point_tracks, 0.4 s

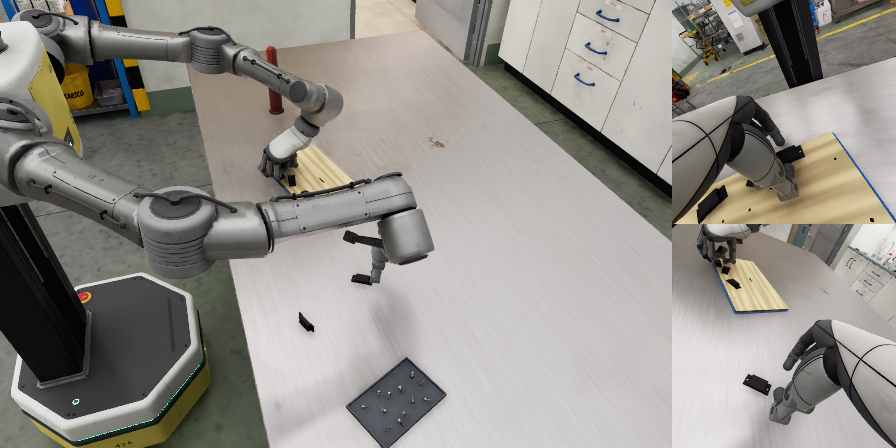R 82 87 1004, -20 69 70, 25 -65 71, 15, tips 16 29 122, 17 73 124, 7 47 80, -11 44 71. L -151 -135 1305, -12 61 78, 81 -39 43, 16, tips 16 -28 122, 18 -73 123, 7 -47 79, -11 -44 70. Base. Camera 794, 0 -74 -67
0: (392.1, 225.5, 0.920)
1: (373.6, 271.9, 0.992)
2: (376.9, 259.6, 1.017)
3: (0.016, 0.029, 0.122)
4: (0.017, 0.073, 0.124)
5: (0.007, 0.047, 0.080)
6: (-0.011, 0.044, 0.071)
10: (279.5, 137.9, 1.211)
11: (283.9, 169.4, 1.313)
12: (272.2, 174.2, 1.298)
13: (0.016, -0.028, 0.122)
14: (0.018, -0.073, 0.123)
15: (0.007, -0.047, 0.079)
16: (-0.011, -0.044, 0.070)
base: (0.000, 0.000, 0.000)

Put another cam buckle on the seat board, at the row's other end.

0: (392.0, 225.2, 0.920)
1: (373.5, 271.7, 0.992)
2: (376.9, 259.5, 1.017)
4: (0.018, 0.073, 0.124)
10: (281.1, 128.9, 1.182)
11: (285.4, 161.8, 1.284)
12: (273.4, 166.6, 1.268)
16: (-0.011, -0.044, 0.071)
